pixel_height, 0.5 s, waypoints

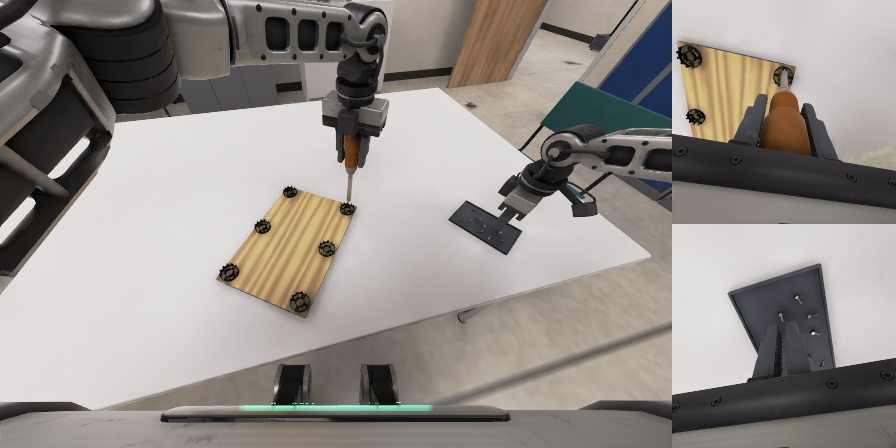R 397 425 335, 0 100 0, -76 0 -65, 7. L 34 294 410, 0 100 -1, 92 0 -39, 37. Base. Head 0 52. Camera 457, 0 79 62, 100 0 0

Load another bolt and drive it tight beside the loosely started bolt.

R496226016500498501501 L351162153500500500490 E500499
